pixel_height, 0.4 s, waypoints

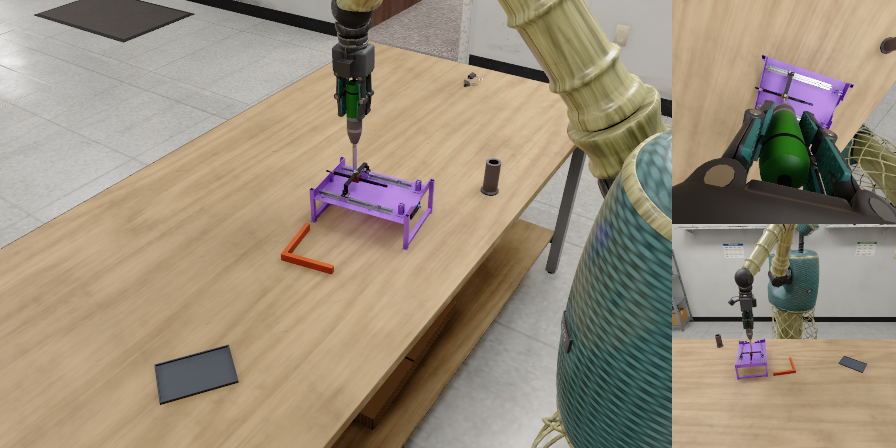R 23 645 1283, 0 100 2, 89 1 -46, 35. Base. Camera 946, -2 61 79, 100 3 0

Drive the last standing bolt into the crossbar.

R353109294500500500491
